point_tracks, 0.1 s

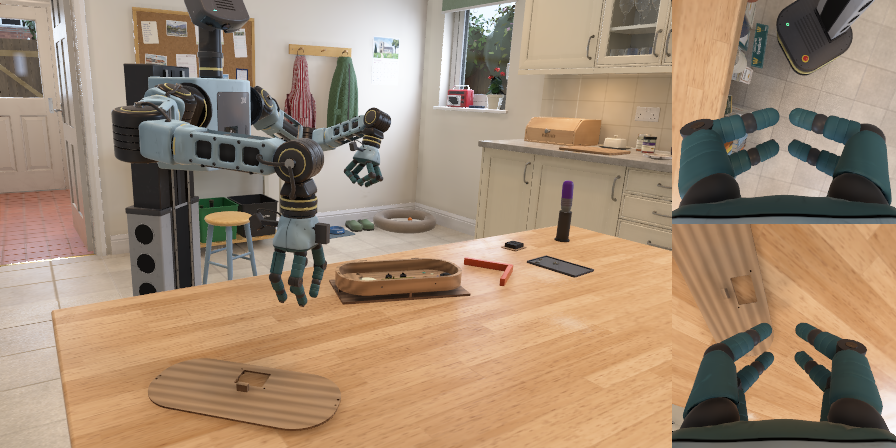R -63 114 874, -2 97 25, 41 -22 89, 24, tips 19 -20 131, 19 20 131, -19 20 131, -19 -20 131. L 73 -115 1649, -26 97 -1, -71 -19 67, 8, tips 19 12 109, 19 -12 109, -19 -12 109, -19 12 109. Base. Camera 1228, 2 -97 -25
0: (297.8, 221.4, 0.844)
1: (291.1, 295.2, 0.855)
2: (303.4, 286.5, 0.894)
3: (0.019, -0.020, 0.131)
4: (0.019, 0.020, 0.131)
5: (-0.019, 0.020, 0.131)
6: (-0.019, -0.020, 0.131)
10: (368.1, 150.1, 1.650)
11: (355.0, 186.1, 1.659)
12: (361.5, 187.3, 1.640)
13: (0.019, 0.012, 0.109)
14: (0.019, -0.012, 0.109)
15: (-0.019, -0.012, 0.109)
16: (-0.019, 0.012, 0.109)
base: (0.000, 0.000, 0.000)

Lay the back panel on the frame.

0: (282.1, 236.8, 0.790)
1: (276.2, 315.7, 0.800)
2: (287.9, 305.0, 0.840)
10: (368.2, 150.1, 1.650)
11: (355.0, 186.1, 1.659)
12: (361.5, 187.4, 1.640)
